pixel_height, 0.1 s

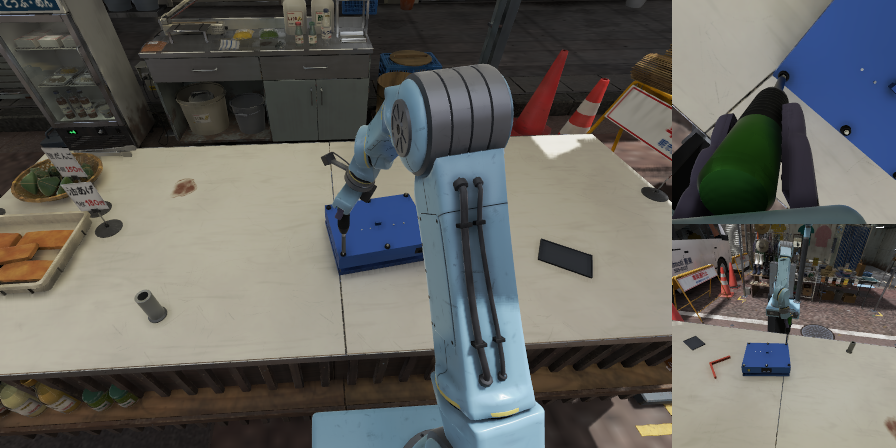R 24 542 588, -30 95 13, 44 2 90, 31. Base. Camera 801, 0 72 70, 100 0 0

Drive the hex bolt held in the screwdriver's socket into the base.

R344204260502500501469 B500500500
